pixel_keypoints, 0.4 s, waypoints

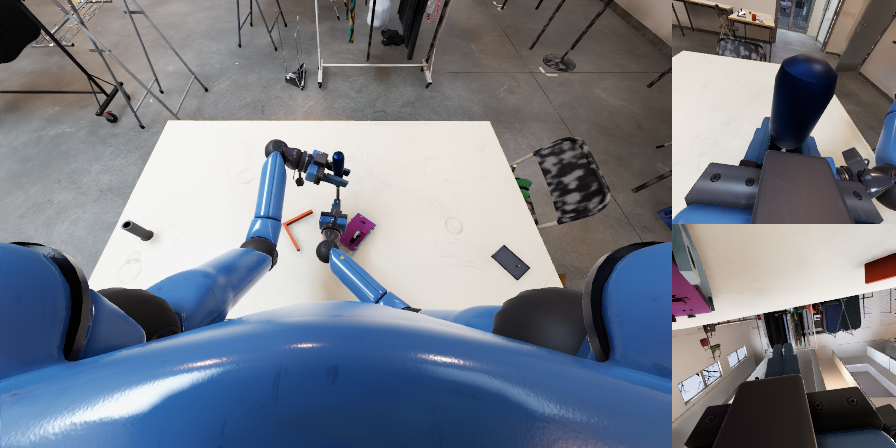R 4 -79 859, 14 -75 65, -99 -12 6, 3. L 29 -151 731, 93 30 23, -17 88 -45, 35. Base. Head 0 63. Camera 821, 0 -45 -89

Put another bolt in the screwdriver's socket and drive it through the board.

R496503499504468499495467499 L472410500507433511507426490 B500500500 E501500
